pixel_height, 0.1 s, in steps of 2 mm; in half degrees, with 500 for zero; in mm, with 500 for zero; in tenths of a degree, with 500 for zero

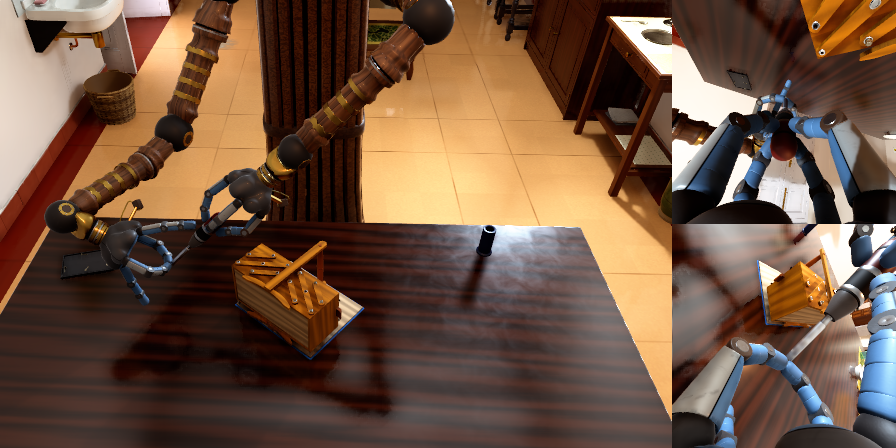R -409 1059 1028, 84 54 -5, 7 -19 -98, 0, tips 0 -7 162, 138 0 164, 0 7 162, -138 0 164. L -287 938 1060, -73 67 -16, 67 64 -38, 28, tips 0 23 177, 22 0 177, 1 -24 178, -24 0 178. Base. Camera 1982, 1 66 75, 100 -2 0

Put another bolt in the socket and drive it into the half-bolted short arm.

R170265462500500500501t500502498i500500500m501497497r500500500 L213223522513487504485t504472482i461500472m500542470r536500475 B500500500
